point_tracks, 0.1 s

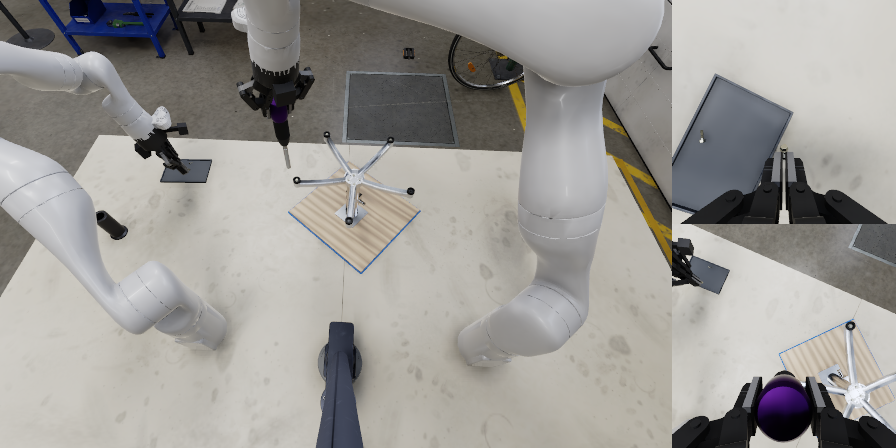R -114 -230 614, -15 21 97, 93 -31 21, 36. L -471 -173 954, 27 53 80, 42 68 -60, 2. Camera 1570, 0 -51 -86
0: (274.5, 61.6, 0.498)
1: (262.6, 108.2, 0.608)
2: (290.4, 101.5, 0.620)
10: (150.2, 136.1, 0.858)
11: (180.1, 168.1, 0.947)
12: (179.1, 163.9, 0.961)

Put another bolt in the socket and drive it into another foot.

0: (258.4, 49.6, 0.506)
1: (252.1, 96.3, 0.617)
2: (275.2, 90.9, 0.627)
10: (154.9, 133.7, 0.843)
11: (189.8, 165.6, 0.921)
12: (190.0, 161.9, 0.935)
